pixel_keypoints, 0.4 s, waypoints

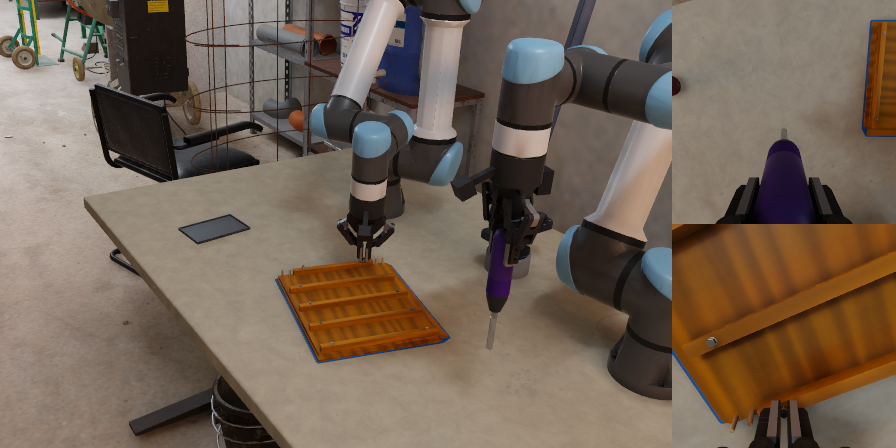R 63 58 1605, -3 84 54, -99 -8 6, 5. L 251 30 1080, -4 91 42, -32 -41 85, 36. Camera 1547, 4 -90 -43

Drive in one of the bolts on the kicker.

R530475504531543504523543503 L679415499659517496674538503
